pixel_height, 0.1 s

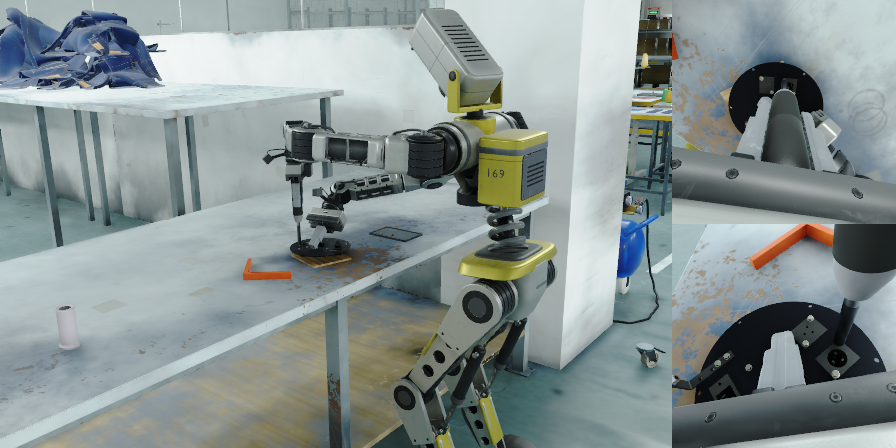R -84 606 1933, -41 57 -71, -87 0 50, 0. L -126 481 1960, 0 100 0, 13 0 99, 30. Base. Camera 649, -1 27 96, 100 3 0

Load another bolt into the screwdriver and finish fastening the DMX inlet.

R313244040500500499501 L297202163500500500490 B500500500
